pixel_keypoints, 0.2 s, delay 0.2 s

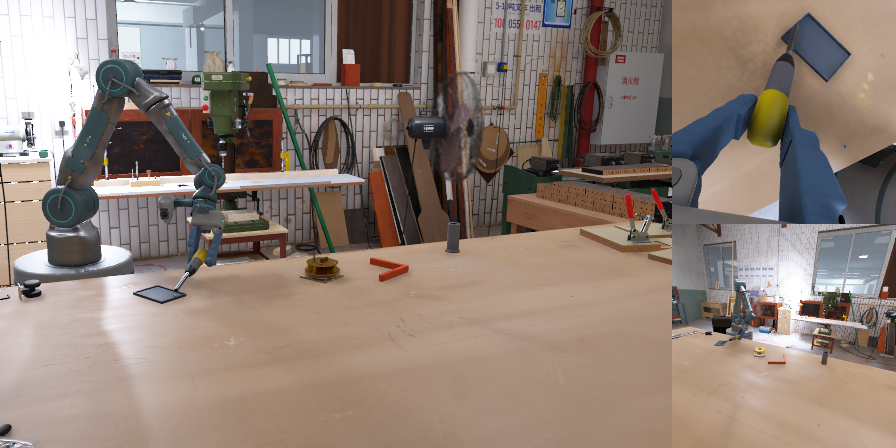R -390 104 1754, -11 93 -34, -99 -6 15, 34. Base. Camera 534, 1 -98 -22

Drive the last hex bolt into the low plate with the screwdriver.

R366496501361557502355557499 B500500500
